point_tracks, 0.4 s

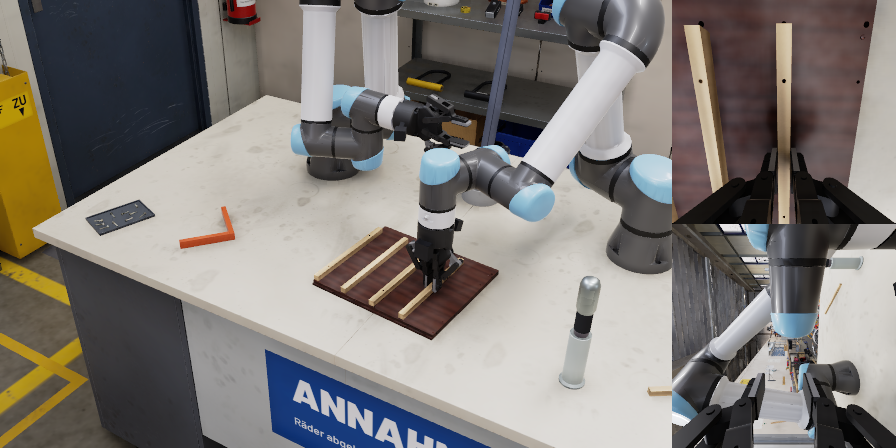R 265 -199 1662, 79 31 -52, 2 84 54, 42. L 207 118 1646, 2 84 54, 79 32 -53, 12. Camera 1026, -2 -84 -54
0: (411.0, 117.5, 1.725)
1: (458.9, 117.8, 1.646)
2: (457.0, 143.8, 1.679)
10: (434.5, 231.3, 1.582)
11: (438.0, 281.0, 1.638)
12: (425.4, 275.7, 1.655)

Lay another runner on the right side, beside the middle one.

0: (410.9, 117.4, 1.725)
1: (458.9, 117.8, 1.646)
2: (457.0, 143.7, 1.679)
10: (434.0, 233.9, 1.585)
11: (435.5, 282.4, 1.643)
12: (427.1, 279.0, 1.654)
